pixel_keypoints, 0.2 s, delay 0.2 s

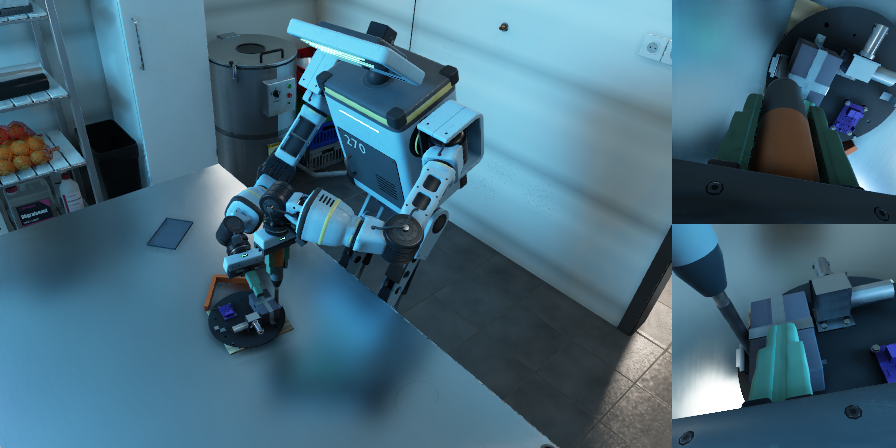R -212 186 1481, 45 79 -41, -86 26 -45, 0. L -154 111 1416, -7 81 58, -77 33 -54, 34. Base. Camera 1113, 5 -80 -60

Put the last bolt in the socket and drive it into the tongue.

R407553508427605513420610513 L441508500437565507443561494 B500500500
